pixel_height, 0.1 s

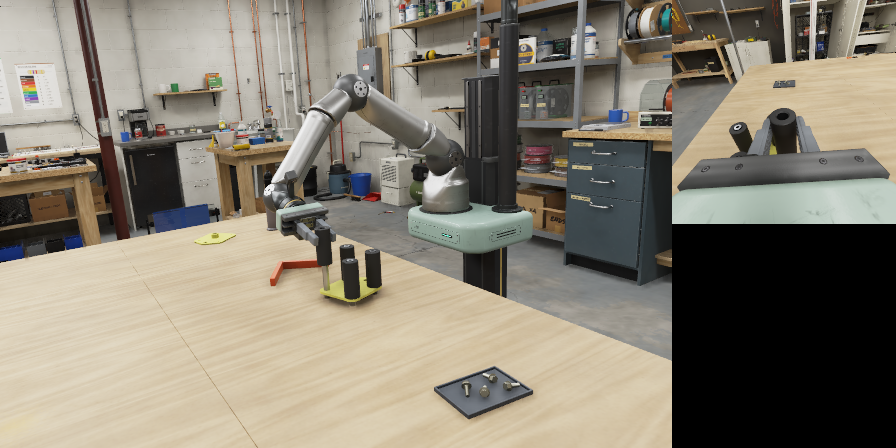R -49 288 1035, 49 26 -83, -86 0 -51, 33. Base. Camera 426, -2 24 97, 100 7 0

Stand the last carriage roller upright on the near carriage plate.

R323246116500500500490 B500500500
